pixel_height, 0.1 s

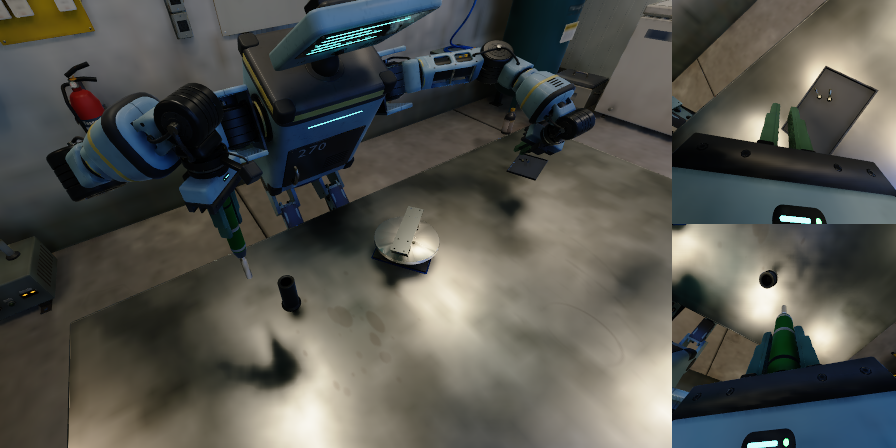R -215 392 436, 0 100 0, -21 0 -98, 29. L 600 595 984, -20 74 65, 88 42 -22, 13. Base. Camera 674, -4 68 73, 100 5 0

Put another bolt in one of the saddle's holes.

R229223283500500500471 L524147074512472475500
